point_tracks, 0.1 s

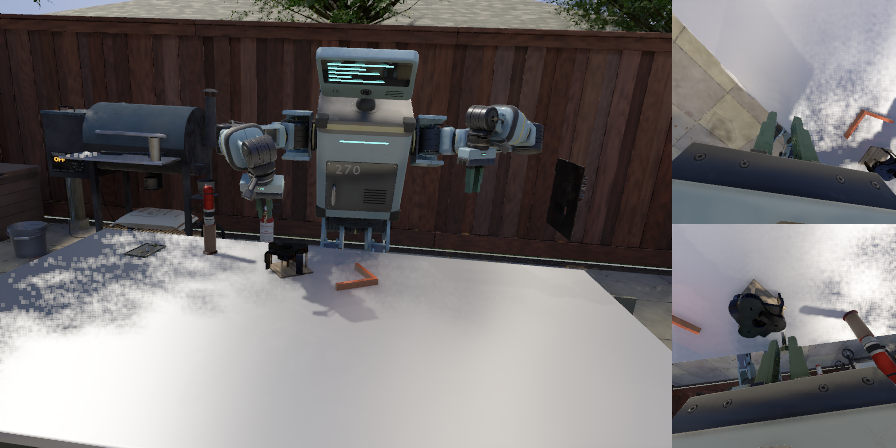R -201 -30 1261, -3 74 67, -100 -5 0, 13. L 413 -108 1346, -4 96 28, -86 10 -49, 22. Base. Camera 522, 5 -96 -28
0: (260.9, 178.2, 1.180)
1: (270.1, 212.5, 1.261)
2: (258.3, 212.0, 1.261)
10: (476.8, 147.6, 1.312)
11: (466.6, 187.9, 1.335)
12: (476.4, 187.0, 1.356)
base: (0.000, 0.000, 0.000)

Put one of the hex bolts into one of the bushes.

0: (260.7, 178.1, 1.181)
1: (267.6, 212.3, 1.261)
2: (260.5, 212.0, 1.261)
10: (476.6, 147.4, 1.312)
11: (466.4, 187.7, 1.336)
12: (476.1, 186.8, 1.356)
base: (-0.002, 0.024, 0.000)
